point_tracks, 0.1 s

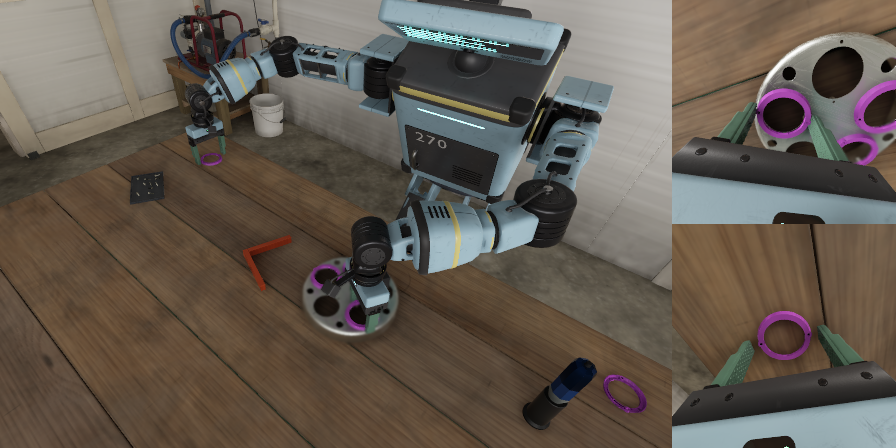R -440 -240 1289, -4 75 66, -68 47 -57, 90. L 57 189 792, -3 75 66, -34 -63 70, 74. Base. Camera 713, 4 -75 -67
0: (203.0, 122.8, 1.209)
1: (222.9, 149.0, 1.320)
2: (195.6, 160.3, 1.258)
10: (365.9, 273.8, 0.712)
11: (353.2, 294.0, 0.824)
12: (370.1, 328.7, 0.759)
base: (0.000, 0.000, 0.000)

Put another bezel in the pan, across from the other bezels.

0: (203.2, 123.9, 1.211)
1: (223.1, 150.1, 1.322)
2: (195.8, 161.4, 1.259)
10: (365.9, 274.6, 0.714)
11: (353.9, 296.2, 0.823)
12: (369.2, 327.6, 0.763)
